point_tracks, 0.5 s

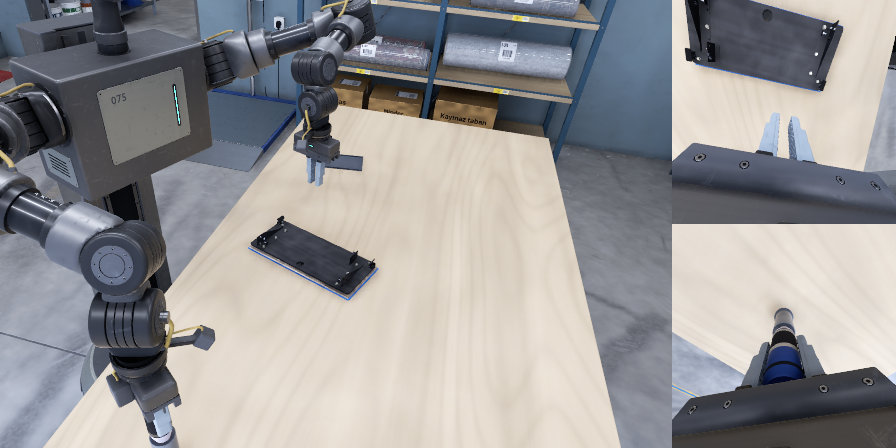R -264 282 710, -6 81 59, 64 48 -60, 35. L -54 -115 1246, -6 81 59, -82 -37 44, 14. Base. Camera 1575, 6 -81 -59
0: (141.5, 362.5, 0.640)
1: (148.5, 401.3, 0.727)
2: (164.1, 428.3, 0.693)
10: (315.9, 136.1, 1.176)
11: (309.0, 176.3, 1.254)
12: (319.5, 180.7, 1.239)
base: (0.000, 0.000, 0.000)

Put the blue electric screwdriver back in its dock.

0: (141.5, 362.6, 0.641)
1: (145.7, 396.5, 0.734)
2: (167.2, 433.7, 0.688)
10: (315.8, 136.0, 1.176)
11: (309.0, 176.2, 1.253)
12: (319.4, 180.6, 1.239)
